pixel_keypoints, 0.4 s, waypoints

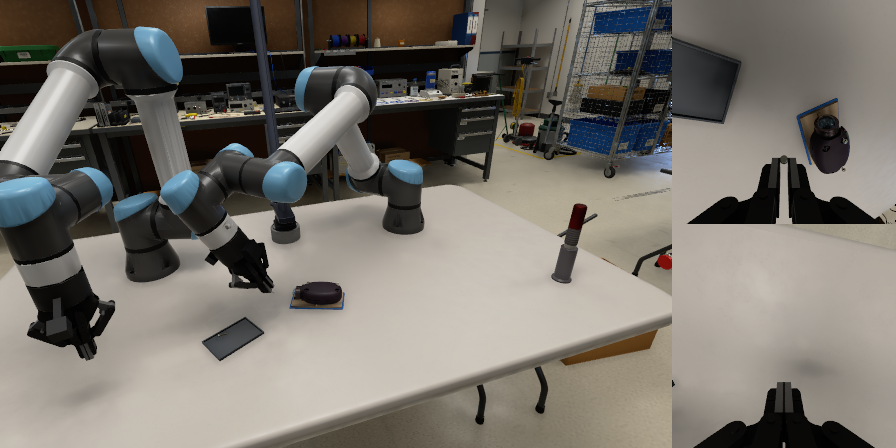R -436 213 637, 4 90 43, -88 24 -42, 0. L -164 134 832, 46 72 53, 31 -69 66, 6. Camera 581, -4 -90 -43

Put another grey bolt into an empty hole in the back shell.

R226595500258677500244683500 L455523500465573517460582524
